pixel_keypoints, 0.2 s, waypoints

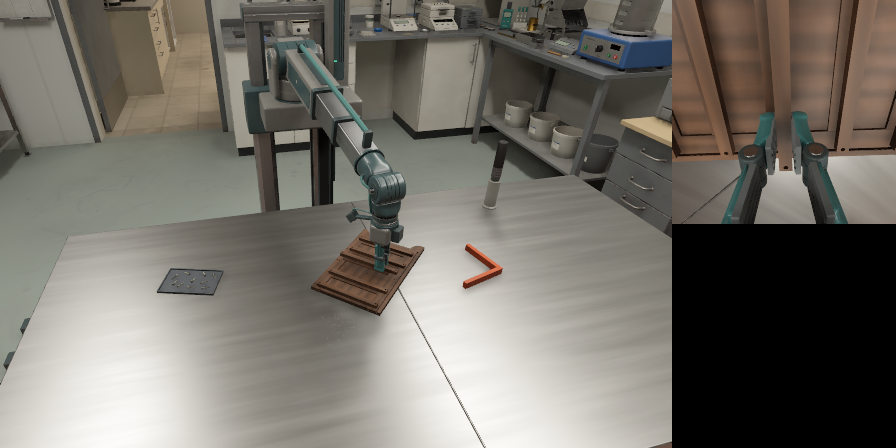R 121 105 1169, 0 83 55, 49 -48 73, 11. Base. Camera 773, 0 -84 -55

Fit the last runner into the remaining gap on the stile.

R546503503542562506545556499 B500500500
